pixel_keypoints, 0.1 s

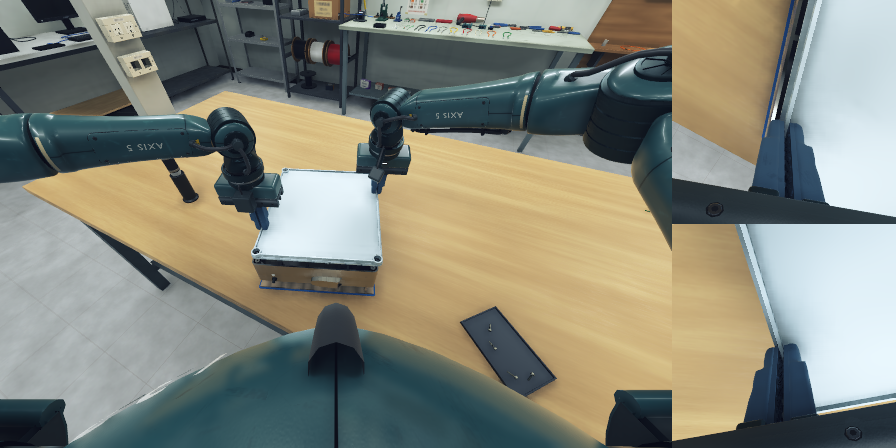R 103 -91 609, 1 53 85, -100 -6 5, 2. L -162 -2 530, 0 67 75, 100 5 -5, 2. Base. Head 0 48. Camera 529, 0 -67 -74

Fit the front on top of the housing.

R544396515540450514534449513 L411439520429503516422502515 B500500500
